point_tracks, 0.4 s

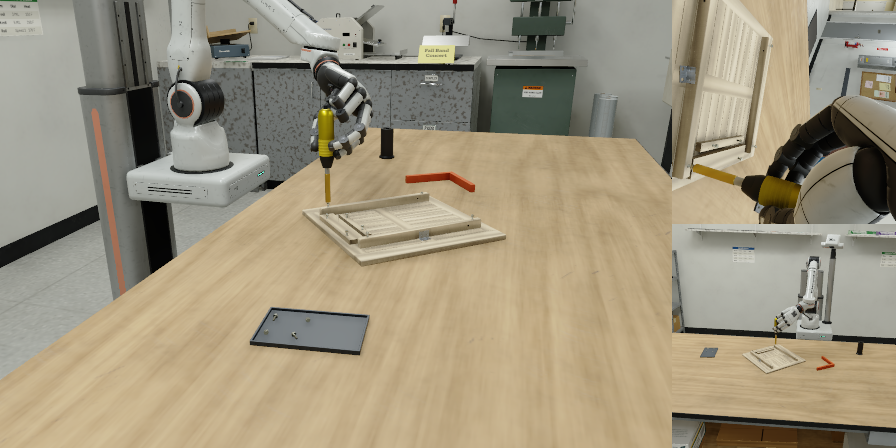R -16 -162 1161, -40 81 -44, 88 20 -44, 26, tips 22 41 177, 34 90 178, 9 86 177, -14 61 79, -31 59 72. Base. Camera 1167, -1 -94 -34
0: (349.7, 102.6, 1.213)
1: (317.3, 142.7, 1.171)
2: (336.8, 145.7, 1.151)
3: (0.022, 0.041, 0.177)
4: (0.034, 0.090, 0.178)
5: (0.009, 0.086, 0.177)
6: (-0.014, 0.061, 0.079)
7: (-0.031, 0.059, 0.072)
base: (0.000, 0.000, 0.000)

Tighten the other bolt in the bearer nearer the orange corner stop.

0: (349.7, 103.9, 1.216)
1: (320.5, 144.4, 1.170)
2: (333.6, 146.5, 1.157)
3: (0.022, 0.052, 0.174)
4: (0.032, 0.085, 0.177)
5: (0.009, 0.082, 0.176)
6: (-0.015, 0.061, 0.079)
7: (-0.030, 0.059, 0.073)
